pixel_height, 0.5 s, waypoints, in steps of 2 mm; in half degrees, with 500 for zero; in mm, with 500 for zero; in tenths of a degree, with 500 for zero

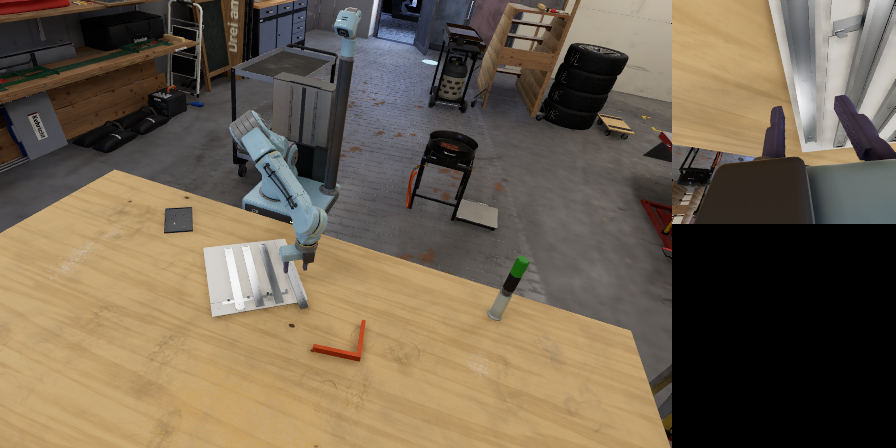R 3 870 957, -3 100 8, -94 0 -33, 50. Base. Camera 1691, 7 58 81, 99 -12 0

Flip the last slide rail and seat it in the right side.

R298249410506500502500
